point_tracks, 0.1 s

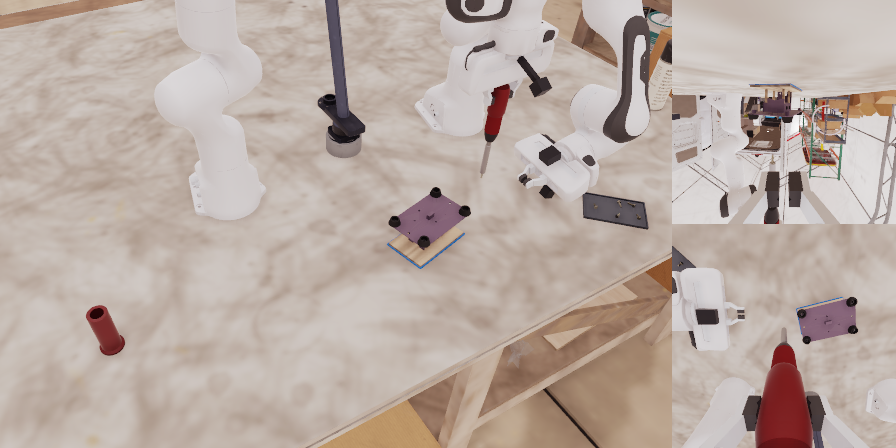R 327 -258 1113, 1 71 70, -88 35 -34, 37. L 449 -104 1312, -88 47 -9, 42 65 -63, 7. Camera 1705, 0 -72 -70
0: (511.0, 37.4, 1.029)
1: (509.5, 90.4, 1.123)
2: (487.3, 98.1, 1.104)
10: (568.0, 155.4, 1.323)
11: (529.1, 182.4, 1.303)
12: (521.8, 175.5, 1.320)

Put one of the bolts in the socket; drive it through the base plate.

0: (488.1, 42.4, 1.024)
1: (486.1, 96.3, 1.116)
2: (467.4, 102.5, 1.100)
10: (579.3, 152.3, 1.313)
11: (541.0, 184.6, 1.305)
12: (532.6, 176.6, 1.323)
